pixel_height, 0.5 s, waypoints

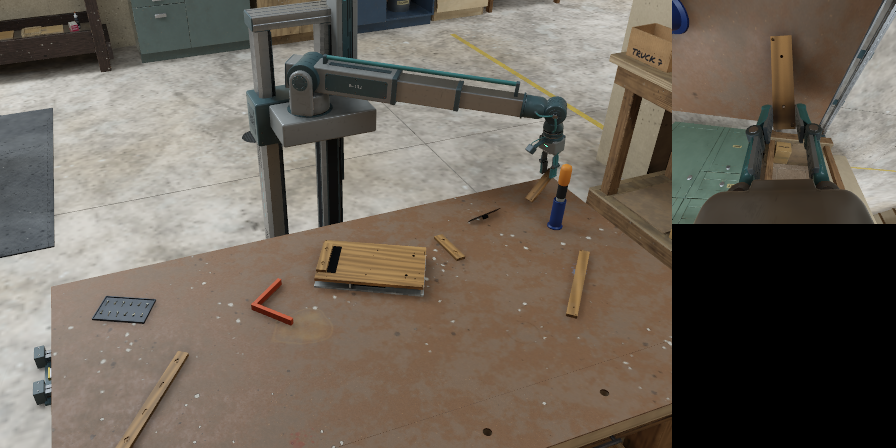R 698 1110 1923, 7 100 4, -53 0 85, 28. Base. Camera 1209, -1 56 83, 100 2 0

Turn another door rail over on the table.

R547165121526500458492
